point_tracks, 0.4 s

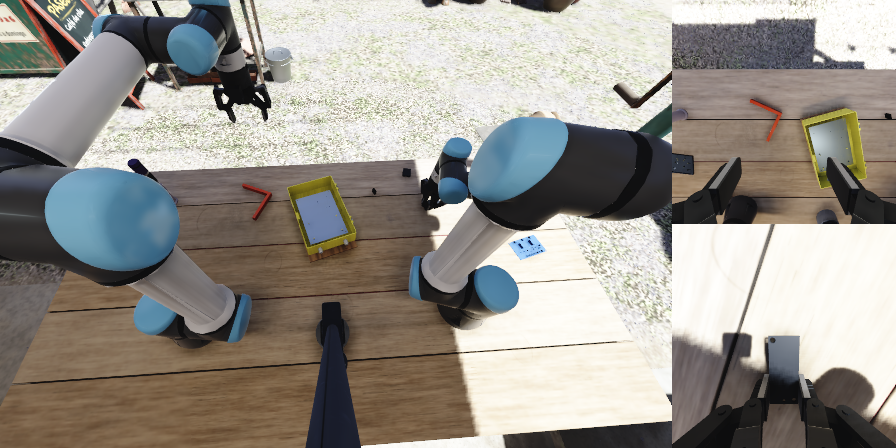R 361 -84 989, 0 50 87, 43 78 -45, 28. L -258 -317 748, 0 50 86, 100 -5 3, 85. Camera 847, 0 -50 -87
0: (437.9, 181.9, 0.885)
1: (423.6, 197.0, 0.999)
2: (430.8, 206.1, 0.978)
10: (234.0, 75.4, 0.644)
11: (265.9, 115.5, 0.750)
12: (230.0, 117.0, 0.746)

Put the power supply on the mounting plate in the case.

0: (438.9, 180.0, 0.876)
1: (426.4, 198.0, 0.984)
2: (429.6, 202.0, 0.975)
